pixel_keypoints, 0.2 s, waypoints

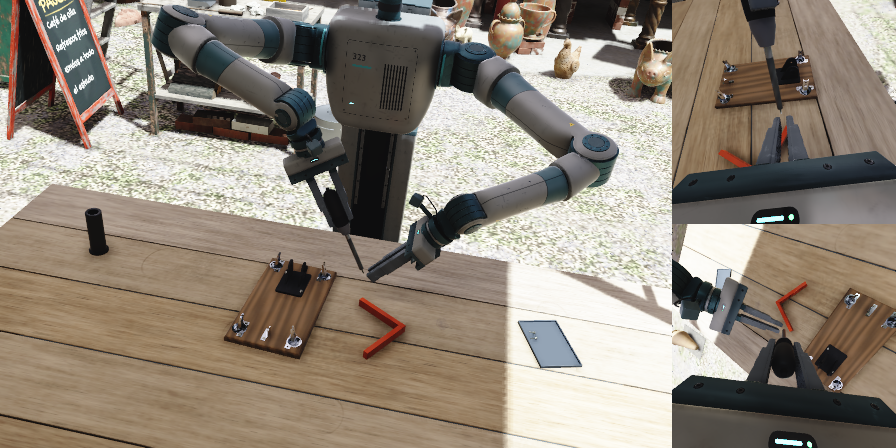R 7 -15 1389, 36 83 43, -93 37 5, 33. L 88 112 1454, -71 52 49, 20 -51 84, 11. Base. Camera 982, 8 -84 -54

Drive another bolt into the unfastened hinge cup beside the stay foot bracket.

R482405501506473505488483503 L587533497548568497545577497 B500500500
